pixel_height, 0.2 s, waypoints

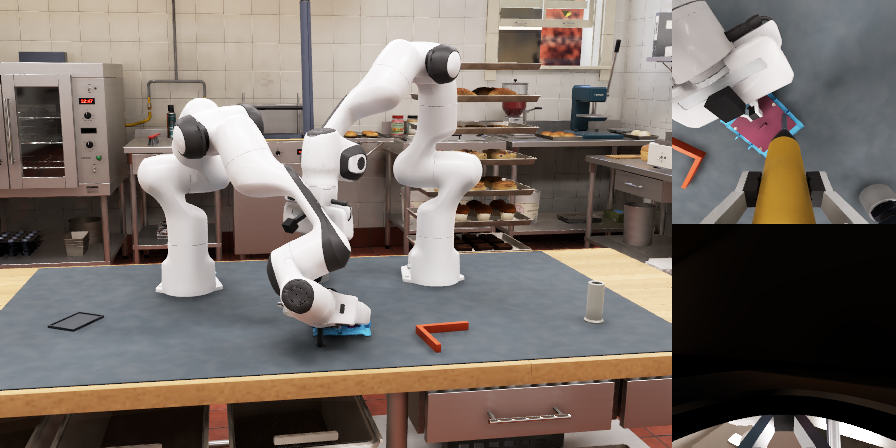R -5 570 1681, 25 44 86, -96 0 28, 0. L -45 417 1726, -4 100 -3, -74 -1 67, 37. Camera 612, 0 20 98, 100 0 0

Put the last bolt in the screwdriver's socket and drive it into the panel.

R332315042 L316249190499500500490
